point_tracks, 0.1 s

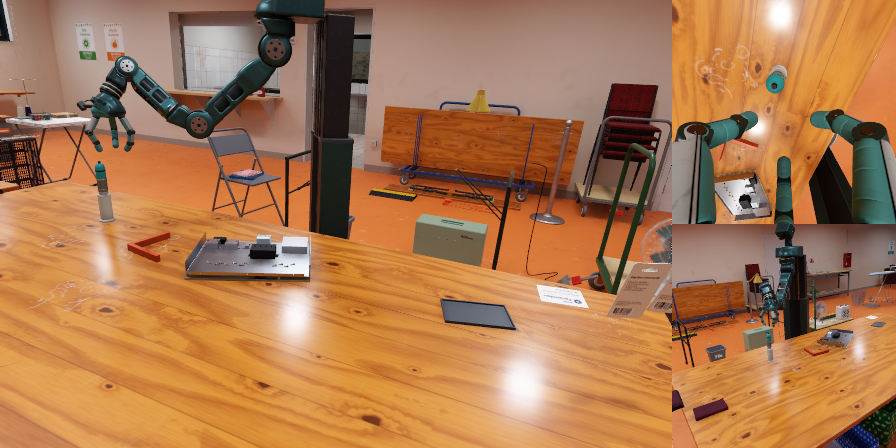R -703 -246 1323, -4 94 34, 63 -24 74, 70, tips 0 -43 151, 38 22 151, -38 22 151. Base. Camera 494, 5 -94 -34
0: (107.4, 106.1, 1.282)
1: (98.1, 146.9, 1.290)
2: (127.2, 143.9, 1.356)
3: (0.000, -0.043, 0.151)
4: (0.038, 0.022, 0.151)
5: (-0.038, 0.022, 0.151)
base: (0.000, 0.000, 0.000)

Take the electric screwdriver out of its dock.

0: (97.0, 106.2, 1.280)
1: (87.3, 146.9, 1.287)
2: (117.0, 144.2, 1.353)
3: (0.000, -0.042, 0.151)
4: (0.037, 0.022, 0.151)
